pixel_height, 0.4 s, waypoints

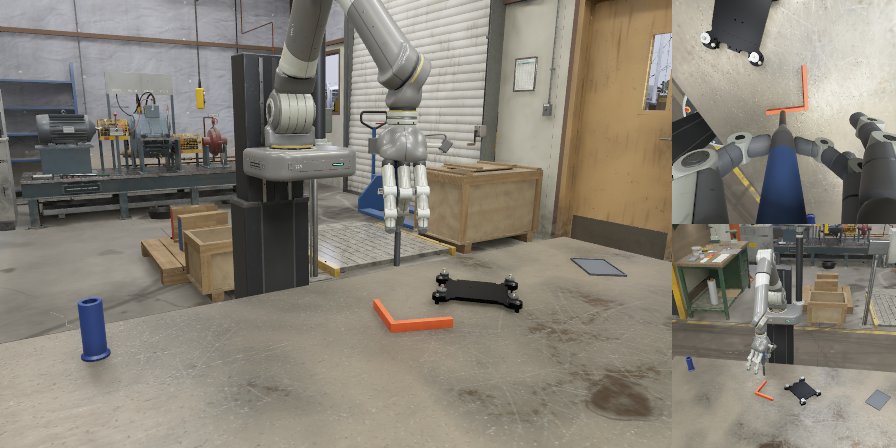R 129 199 978, 0 100 0, 3 0 -100, 23, tips 0 -26 158, 30 94 176, 0 20 160, -30 94 176. Base. Camera 426, 0 22 98, 100 0 0

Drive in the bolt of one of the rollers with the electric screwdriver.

R423225185500500500485t500515493i500500500m500475486r500500500 B500500500
